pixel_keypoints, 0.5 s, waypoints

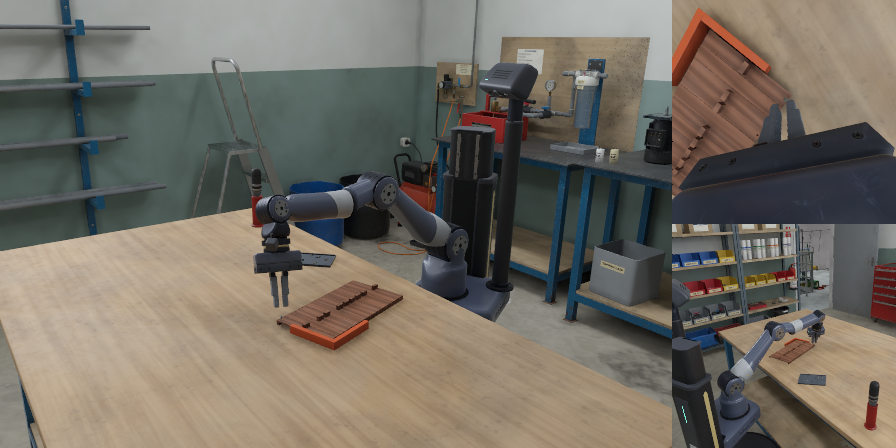R -133 188 1443, 9 99 -7, -96 6 -27, 11. Base. Camera 660, 0 -95 -30

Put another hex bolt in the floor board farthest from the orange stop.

R442527500453600500439602501
